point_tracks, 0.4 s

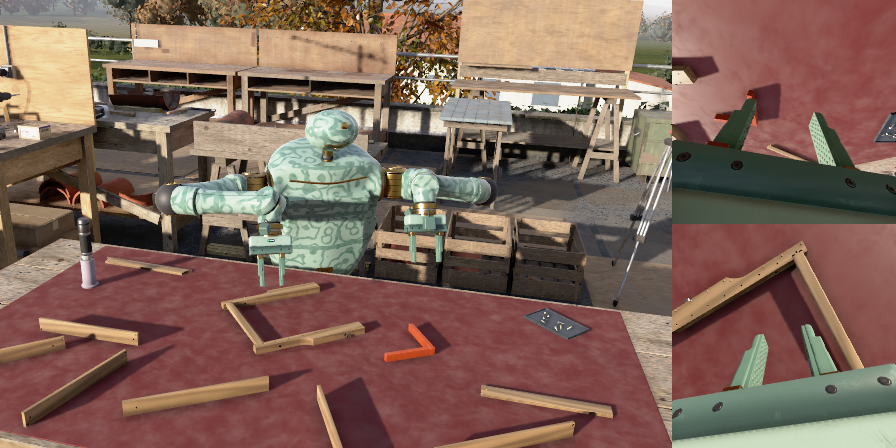R -169 152 1671, 5 99 -10, -98 3 -18, 40. L 254 95 1780, 2 100 -8, 98 0 18, 62. Base. Camera 826, 3 -94 -33
0: (269.2, 235.4, 1.683)
1: (282.5, 280.1, 1.676)
2: (259.7, 281.3, 1.665)
10: (424.1, 214.4, 1.789)
11: (439.3, 256.7, 1.788)
12: (411.3, 257.1, 1.773)
base: (0.000, 0.000, 0.000)

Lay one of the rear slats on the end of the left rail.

0: (237.4, 240.5, 1.662)
1: (246.0, 286.9, 1.645)
2: (223.2, 285.9, 1.648)
10: (409.1, 194.7, 1.740)
11: (418.1, 240.0, 1.733)
12: (388.3, 235.8, 1.735)
